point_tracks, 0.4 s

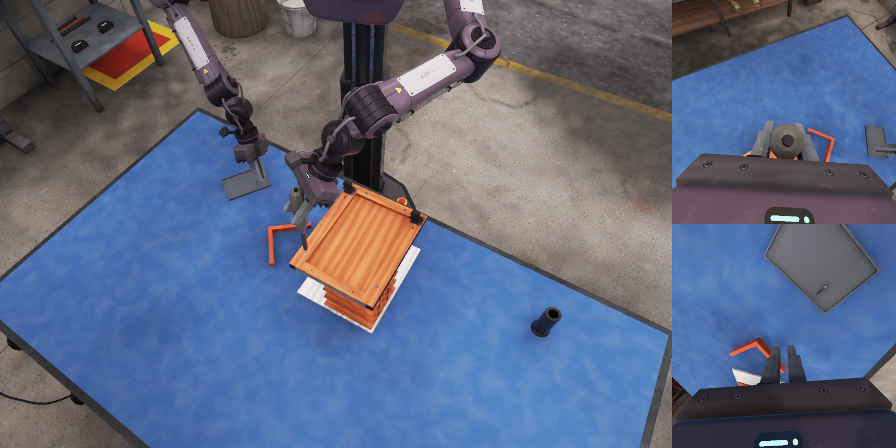R -234 -148 1407, 19 81 55, 39 -58 71, 10. L -90 -23 977, -50 67 54, -42 -74 53, 29. Base. Camera 1186, -4 -56 -83
0: (247.6, 139.4, 1.341)
1: (256.7, 177.3, 1.397)
2: (261.6, 172.5, 1.418)
10: (320.0, 171.0, 0.912)
11: (288.6, 204.0, 0.990)
12: (297.1, 220.5, 0.964)
base: (0.000, 0.000, 0.000)

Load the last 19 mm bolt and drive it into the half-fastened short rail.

0: (247.5, 141.1, 1.359)
1: (251.9, 174.4, 1.439)
2: (259.7, 170.0, 1.451)
10: (324.7, 186.5, 0.921)
11: (295.8, 223.3, 0.990)
12: (299.5, 230.2, 0.980)
